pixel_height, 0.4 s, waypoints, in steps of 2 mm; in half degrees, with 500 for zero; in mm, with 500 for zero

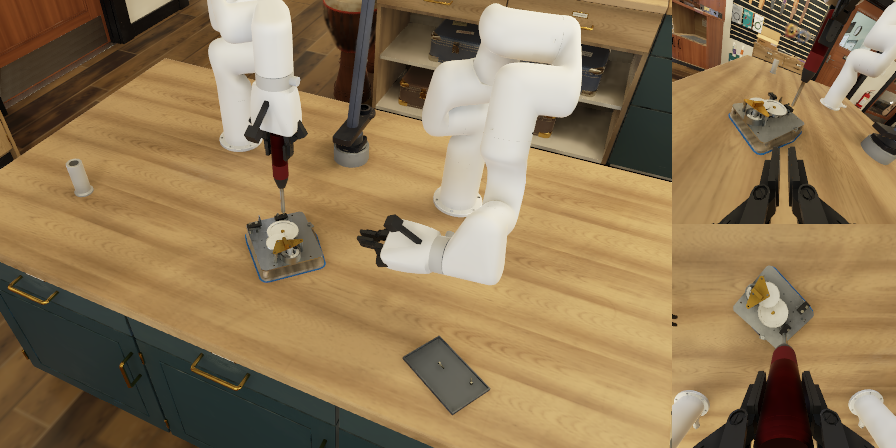R -122 721 1035, -1 100 -2, -90 0 43, 36. L 76 861 890, -85 21 49, 40 -35 85, 8. Camera 1739, 0 68 74, 100 0 0

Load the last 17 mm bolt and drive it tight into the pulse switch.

R278145509500500500484 L369238439500500500501
